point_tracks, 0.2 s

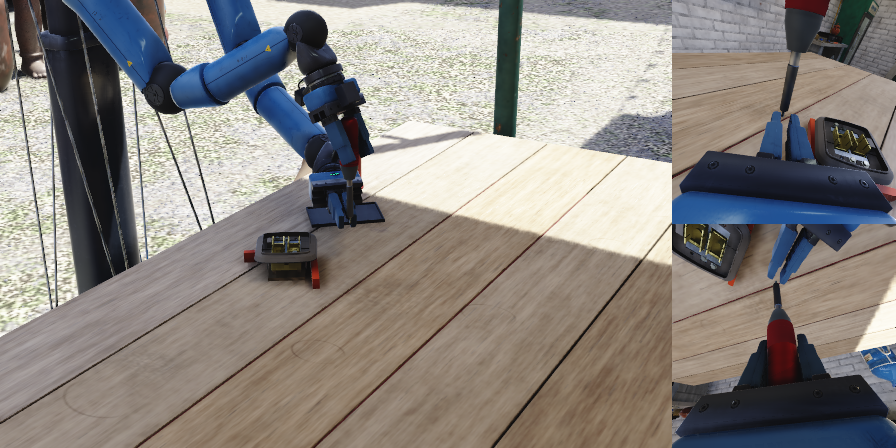R 35 -122 1616, 39 92 4, 67 -31 68, 38. L 19 -11 1697, 20 58 -79, -98 11 -17, 12. Base. Camera 740, -2 -92 -39
0: (328.1, 87.0, 1.611)
1: (344.1, 156.1, 1.596)
2: (366.0, 147.5, 1.635)
10: (332.2, 180.9, 1.792)
11: (336.6, 218.0, 1.694)
12: (353.9, 216.2, 1.700)
base: (0.000, 0.000, 0.000)

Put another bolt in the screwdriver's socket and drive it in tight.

0: (323.8, 81.9, 1.608)
1: (342.2, 150.3, 1.597)
2: (360.2, 143.1, 1.630)
10: (322.2, 175.4, 1.810)
11: (325.5, 212.9, 1.714)
12: (342.6, 210.0, 1.717)
